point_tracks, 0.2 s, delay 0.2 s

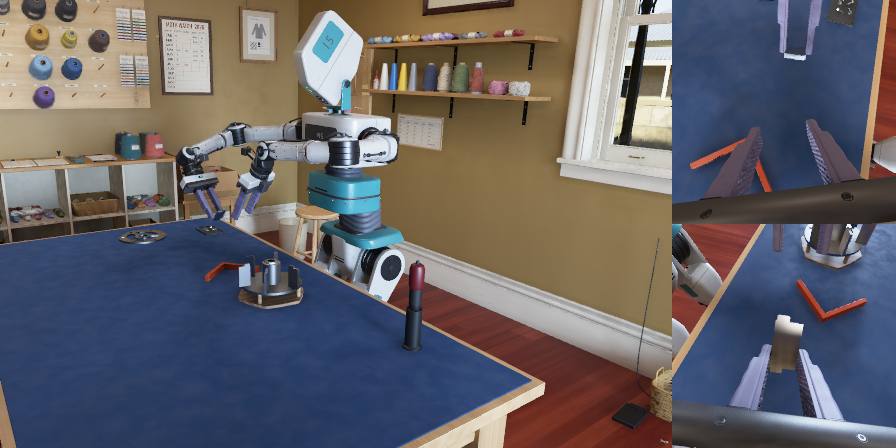R -431 -32 1943, 49 84 -24, -70 21 -68, 32. L -315 -39 1818, -41 73 54, 52 -30 80, 58. Base. Camera 622, 3 -97 -26
0: (201.0, 186.6, 1.971)
1: (221.4, 212.7, 1.961)
2: (209.0, 215.6, 1.925)
10: (253.1, 184.0, 1.753)
11: (248.7, 208.3, 1.849)
12: (233.6, 214.9, 1.787)
base: (0.000, 0.000, 0.000)

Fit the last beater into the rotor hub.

0: (202.5, 186.1, 1.972)
1: (222.4, 211.8, 1.957)
2: (212.8, 213.7, 1.925)
10: (245.9, 182.4, 1.808)
11: (239.5, 202.1, 1.910)
12: (222.1, 206.0, 1.852)
